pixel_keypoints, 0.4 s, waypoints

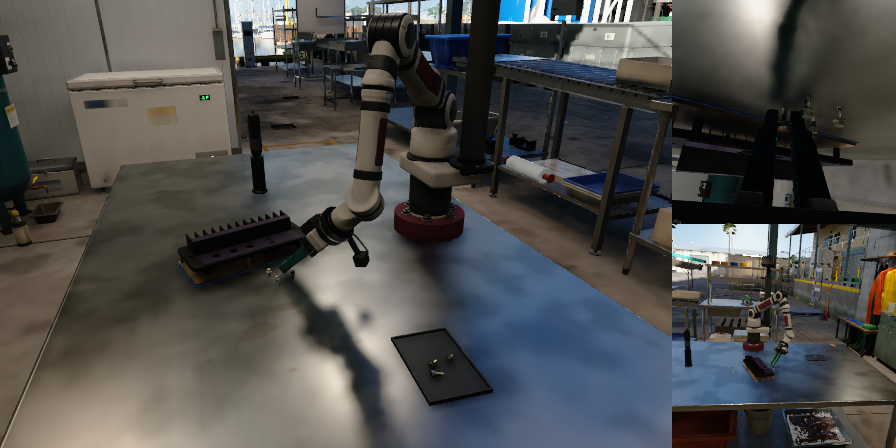R -98 84 969, -61 51 61, -48 37 -79, 11. Camera 480, -2 -92 -40

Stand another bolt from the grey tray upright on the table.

R486517501455556498449564503
